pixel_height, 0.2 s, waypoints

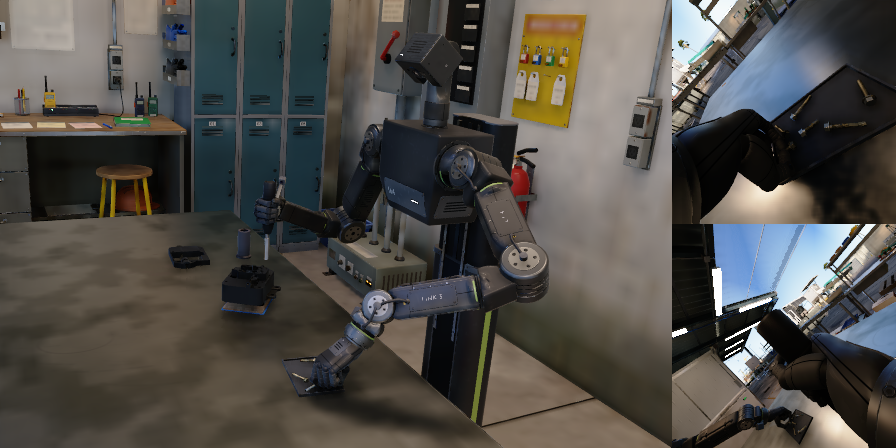R -111 437 1591, 65 -8 -76, -76 -18 -63, 0, tips 31 54 87, 16 29 61, 5 27 61, -7 23 58, -18 23 58. L 30 699 1183, 0 100 0, 90 0 44, 0, tips 14 -35 89, 16 -46 90, 6 -37 53, -8 -36 47, -18 -35 43. Base. Camera 699, 2 28 96, 100 -6 0

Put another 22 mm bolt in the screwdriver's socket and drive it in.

R280208263500500500500t497509493i501509481m499511485r499513484l499511480 L328385009500500500500t503487493i503514490m500500501r500500500l501501501 B500500500
